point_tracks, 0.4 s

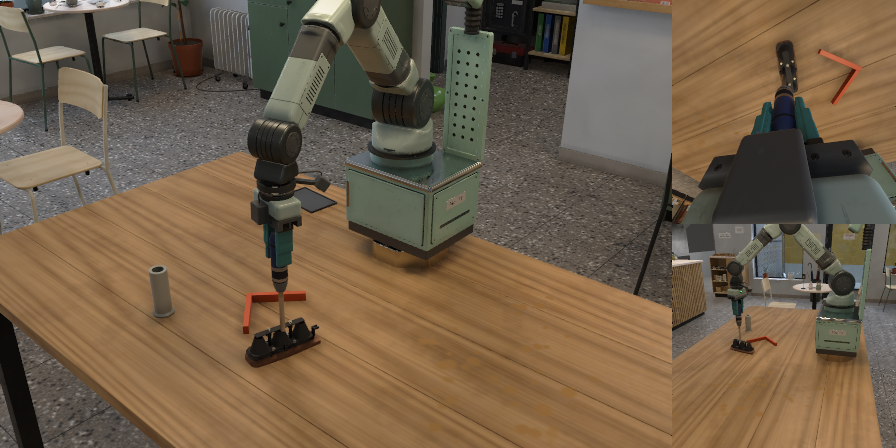R -107 57 1358, -1 90 44, -54 -37 75, 31. Camera 883, -1 -89 -45
0: (275.7, 194.7, 1.305)
1: (284.2, 259.4, 1.338)
2: (270.9, 248.3, 1.377)

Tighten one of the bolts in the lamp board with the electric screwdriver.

0: (271.9, 183.6, 1.295)
1: (276.5, 245.7, 1.340)
2: (271.3, 241.5, 1.355)
